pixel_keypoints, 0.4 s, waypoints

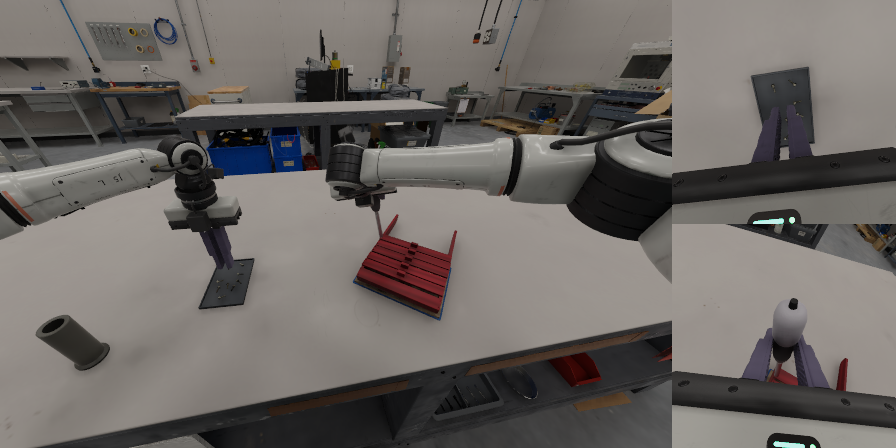R 101 -75 590, 32 4 95, 94 -10 -32, 29. L -271 93 546, 1 83 56, 99 -8 9, 10. Base. Camera 444, 0 -82 -57

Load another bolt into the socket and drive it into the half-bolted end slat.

R512444532522460518535454518 L376499562396554558383558552
